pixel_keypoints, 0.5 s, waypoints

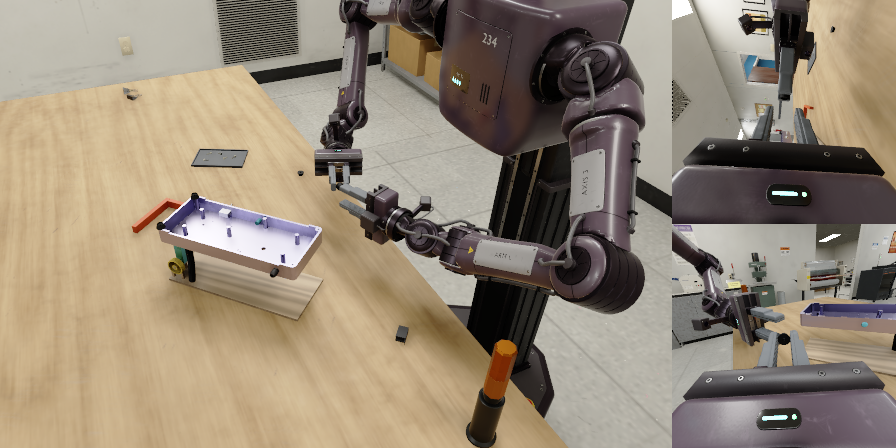R 8 -87 1166, 3 60 -80, -100 2 -2, 17. L 22 -58 1129, -73 -41 55, 0 80 60, 30. Base. Camera 782, 0 -80 -60

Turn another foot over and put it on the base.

R501399500507439500499440500 L548486510505465508505440512 B500499500
